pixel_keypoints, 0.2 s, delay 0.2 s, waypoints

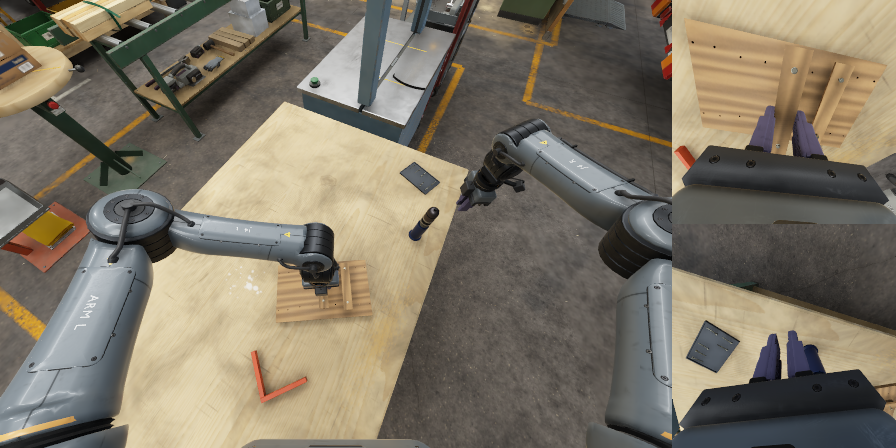R 423 -63 746, 1 43 90, -1 90 -43, 14. L -41 186 690, 0 44 90, 100 -7 3, 28. Base. Head 0 64. Camera 787, 0 -44 -90

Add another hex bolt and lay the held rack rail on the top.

R646438500 L483581533488593527482593529 B500500500 E501500
